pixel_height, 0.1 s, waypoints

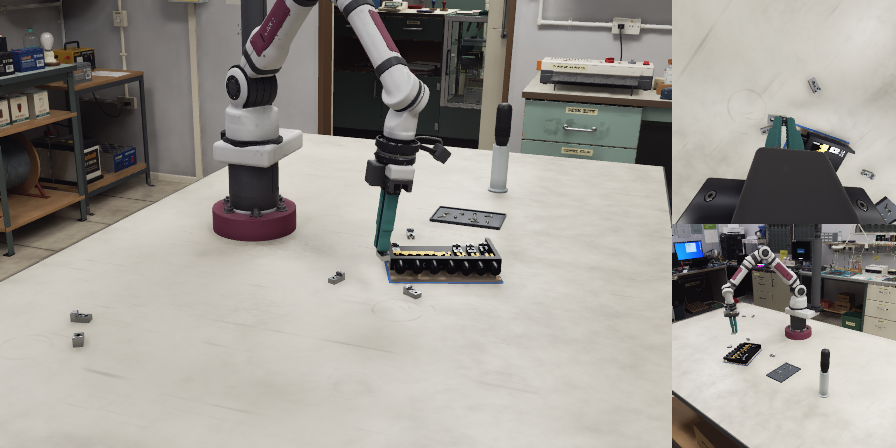R 81 443 1183, -12 99 0, -29 -3 96, 7. Camera 532, 0 33 94, 100 -1 0

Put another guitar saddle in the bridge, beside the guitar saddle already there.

R390230089501502500494
